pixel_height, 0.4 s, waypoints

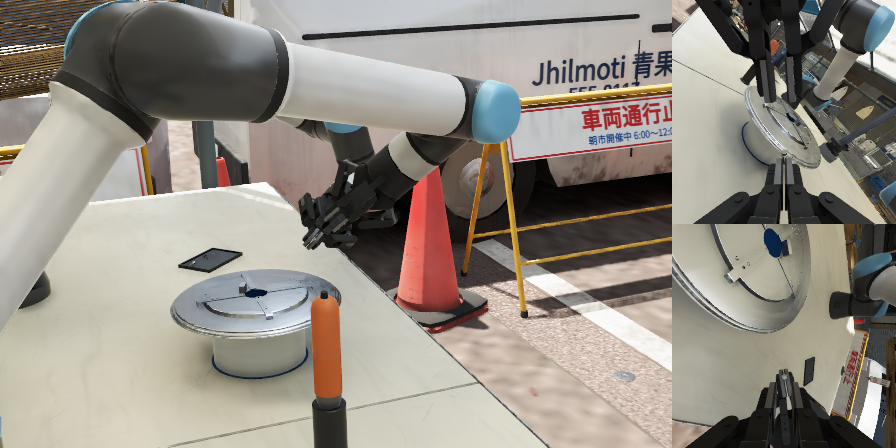R -6 377 1251, -68 66 33, -60 -75 27, 15. L -53 433 1313, -37 19 -91, -71 -69 15, 2. Camera 557, -1 30 95, 100 4 0

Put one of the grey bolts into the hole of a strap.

R331222161510494485500 L314237123496499500498
